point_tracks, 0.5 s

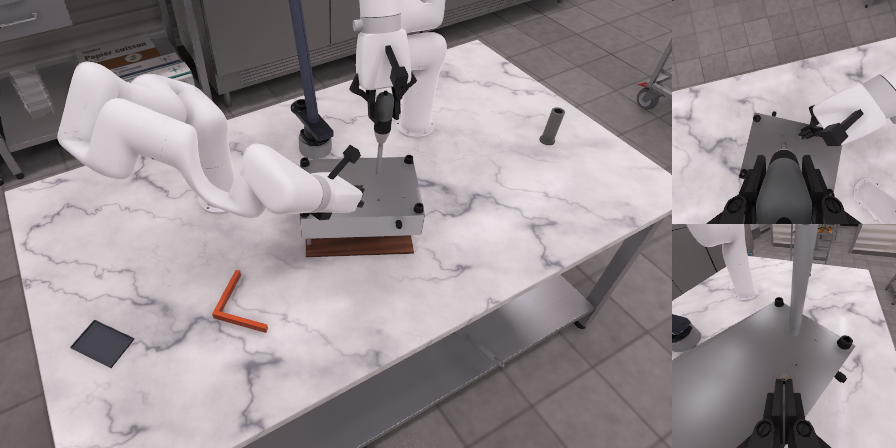R 41 -69 1170, 55 -6 84, 73 51 -45, 2. L 97 -233 1050, 8 87 48, -97 19 -18, 36. Camera 1049, 0 -66 -75
0: (322.8, 192.5, 1.070)
1: (349.5, 189.9, 1.175)
2: (356.7, 194.5, 1.165)
10: (380.8, 45.5, 0.992)
11: (369.9, 109.3, 1.045)
12: (396.4, 105.2, 1.055)

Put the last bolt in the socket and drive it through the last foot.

0: (340.4, 197.1, 1.105)
1: (366.1, 189.0, 1.206)
2: (372.9, 193.0, 1.197)
10: (380.8, 45.0, 0.991)
11: (378.5, 107.6, 1.047)
12: (387.9, 106.1, 1.051)
